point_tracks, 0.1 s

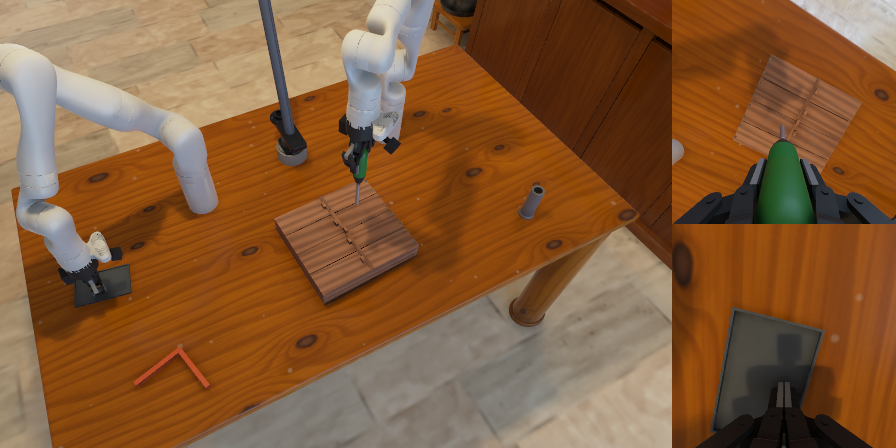R -637 169 1312, -1 58 81, 53 69 -49, 0. L 57 -155 1205, -2 59 81, -55 67 -50, 37. Camera 1966, 1 -58 -82
0: (79.9, 262.7, 1.215)
1: (97.4, 282.9, 1.317)
2: (99.5, 288.5, 1.307)
10: (361.3, 123.6, 1.108)
11: (352.2, 167.4, 1.190)
12: (364.2, 153.5, 1.219)

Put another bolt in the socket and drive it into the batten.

0: (80.9, 262.1, 1.217)
1: (98.3, 281.3, 1.322)
2: (101.1, 288.6, 1.309)
10: (361.3, 123.3, 1.107)
11: (356.1, 162.5, 1.199)
12: (360.3, 157.7, 1.209)
